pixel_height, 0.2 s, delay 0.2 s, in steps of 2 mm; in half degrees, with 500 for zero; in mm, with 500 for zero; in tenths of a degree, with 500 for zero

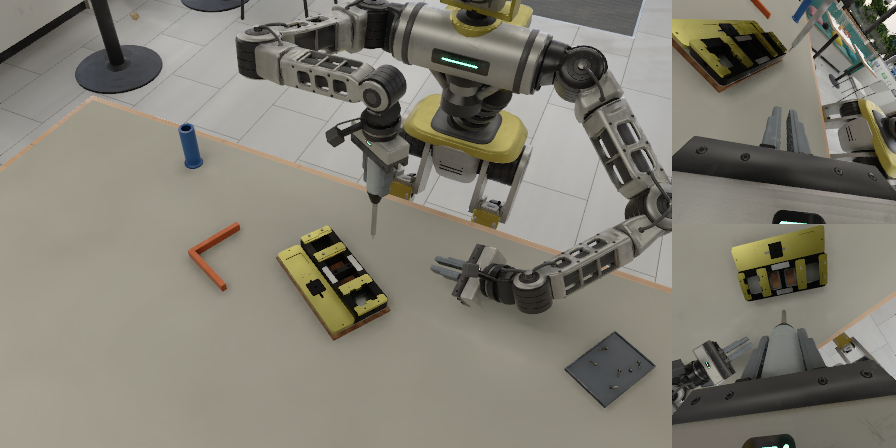R 76 781 826, 0 100 -1, -55 0 83, 38. L 207 941 756, -64 44 63, 48 -42 77, 9. Base. Camera 1799, 0 74 68, 100 0 0

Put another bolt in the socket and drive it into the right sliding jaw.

R340186493500500500490 L478284424508456428501 B500500500
